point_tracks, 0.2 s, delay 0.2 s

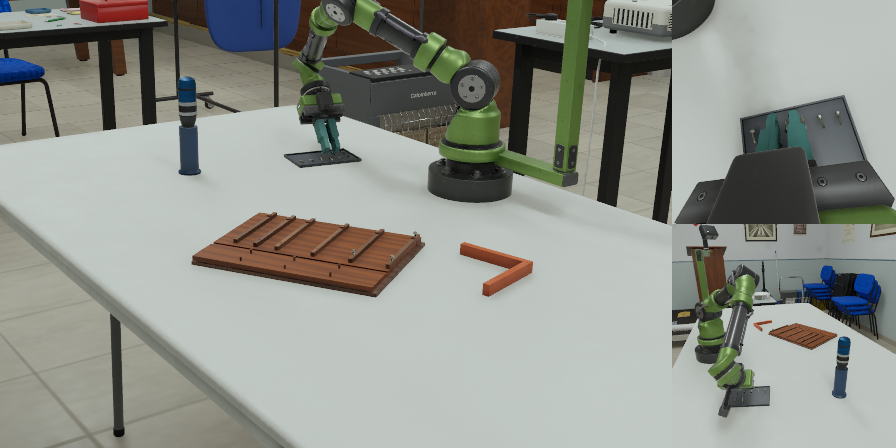R -12 -172 2185, 24 89 -39, -93 10 -34, 13. Camera 598, 2 -94 -33
0: (317.2, 99.4, 2.232)
1: (336.7, 144.6, 2.191)
2: (322.6, 145.7, 2.180)

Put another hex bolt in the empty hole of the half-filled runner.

0: (317.0, 104.4, 2.235)
1: (338.8, 149.4, 2.196)
2: (320.6, 150.9, 2.181)
